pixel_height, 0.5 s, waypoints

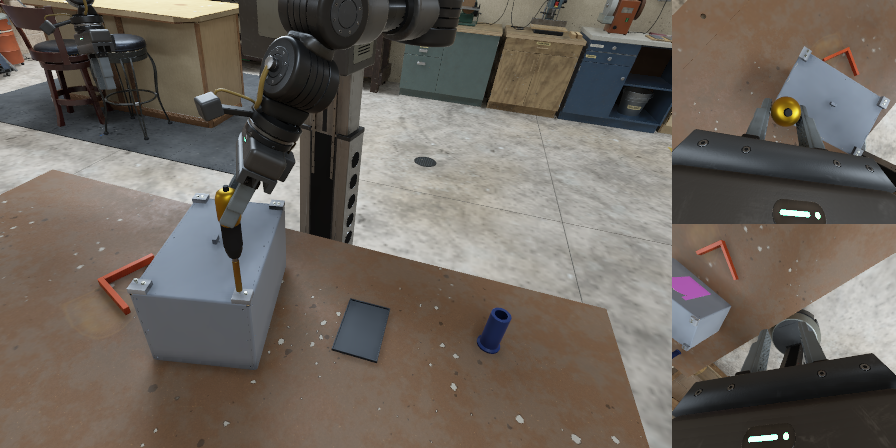R -567 320 1007, 13 97 -20, -73 23 64, 39. L -135 314 460, -47 88 -10, -21 0 98, 34. Base. Camera 678, 3 58 81, 100 -5 0

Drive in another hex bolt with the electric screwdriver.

R105084358500500500500 L229212358501500500466 B500500500
